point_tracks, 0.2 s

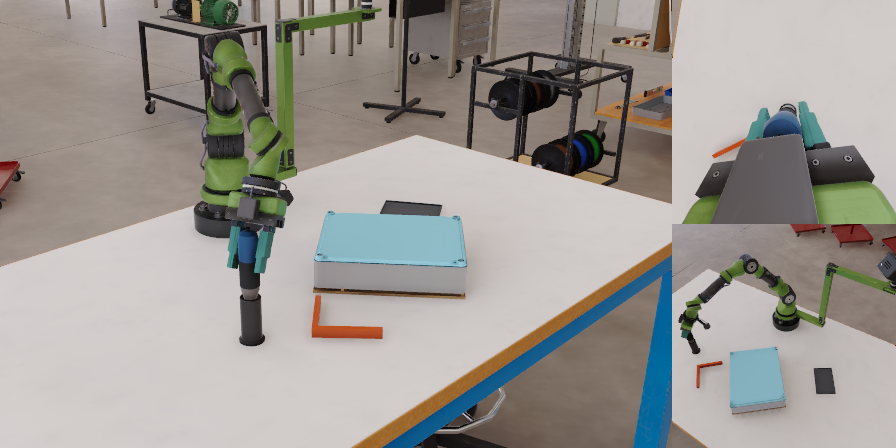R -157 71 1485, -17 98 -4, -94 -15 29, 41. Camera 803, 0 -92 -39
0: (257.8, 196.3, 1.490)
1: (261.8, 266.0, 1.476)
2: (230.2, 260.2, 1.494)

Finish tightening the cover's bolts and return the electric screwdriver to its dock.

0: (257.9, 196.4, 1.490)
1: (267.7, 267.0, 1.472)
2: (225.2, 259.6, 1.497)
